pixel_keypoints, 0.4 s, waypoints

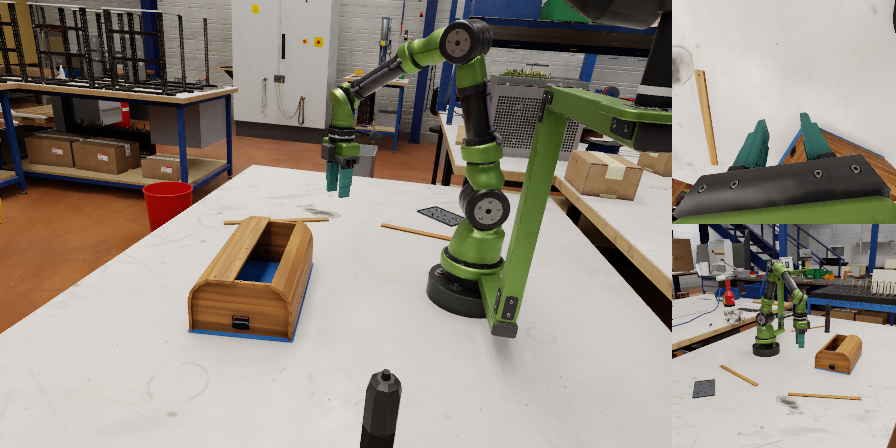R 5 -86 1102, -6 93 36, 54 34 -77, 44. Camera 493, 7 -93 -37

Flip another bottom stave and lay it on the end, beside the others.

R551383574542444574550456570
